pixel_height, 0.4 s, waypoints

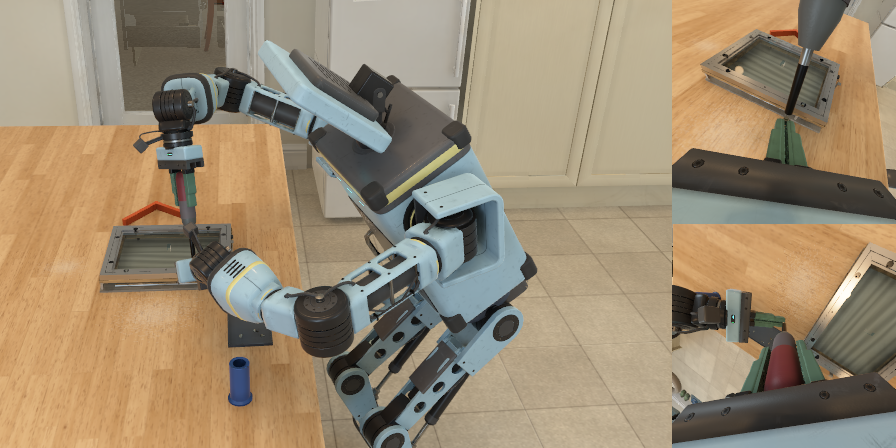R -304 796 1536, 13 94 -31, -70 31 64, 35. L -278 941 1477, -31 57 76, 93 0 37, 2. Base. Camera 1043, 2 48 88, 100 -4 0

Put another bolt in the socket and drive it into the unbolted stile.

R185202243500500500490 L195270102500500500501
